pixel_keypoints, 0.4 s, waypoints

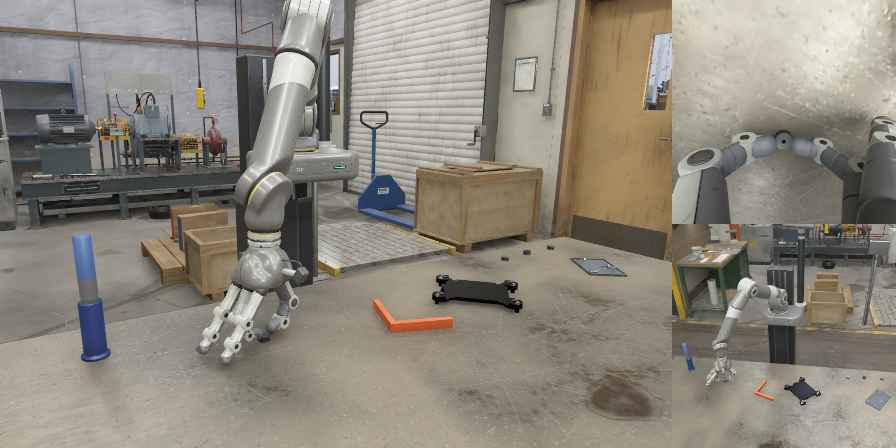R -138 212 936, -3 98 19, -63 13 -76, 16, tips 0 -21 157, 30 115 165, 0 18 159, -30 116 165. Base. Camera 426, 0 -98 -22

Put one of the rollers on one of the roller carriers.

R428573501431661494423665506t500502500i500500501m500497500r500499500 B500500500
